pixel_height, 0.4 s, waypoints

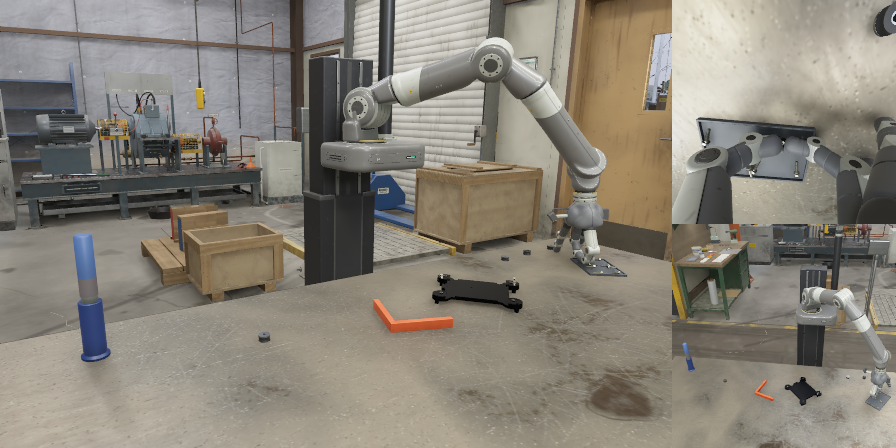R 718 416 1364, 7 100 -2, 7 1 100, 2, tips 0 -14 158, 30 117 163, 0 11 160, -30 116 164. Base. Camera 426, 0 22 98, 100 0 0

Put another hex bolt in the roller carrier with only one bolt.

R582258015500500500498t500501499i500498502m500497499r500498502
